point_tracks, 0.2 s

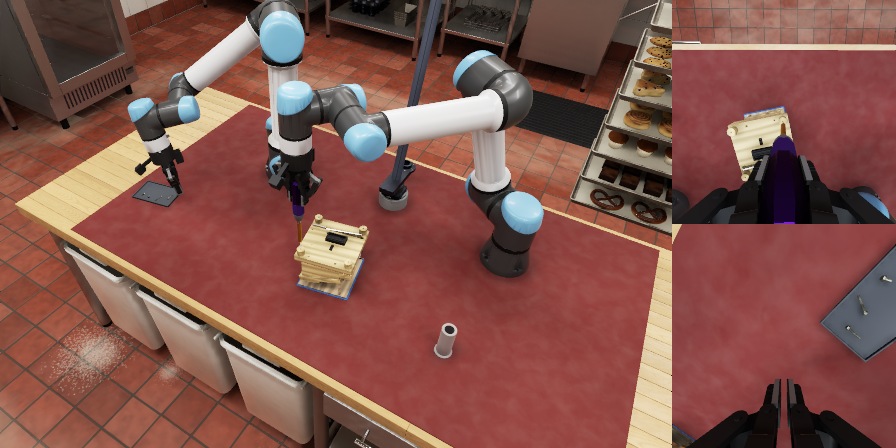R -519 -122 1598, 20 78 59, -32 -52 80, 6. L -96 -73 1227, -2 71 71, -85 -38 35, 30. Camera 1143, 2 -72 -70
0: (161.8, 154.1, 1.528)
1: (176.9, 187.6, 1.588)
2: (176.4, 184.0, 1.609)
10: (295.4, 155.5, 1.142)
11: (288.8, 190.4, 1.236)
12: (305.3, 197.6, 1.218)

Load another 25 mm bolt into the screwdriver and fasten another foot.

0: (154.9, 151.8, 1.538)
1: (169.1, 184.8, 1.604)
2: (167.2, 180.9, 1.624)
10: (295.6, 155.1, 1.142)
11: (290.4, 190.8, 1.233)
12: (303.6, 196.6, 1.219)
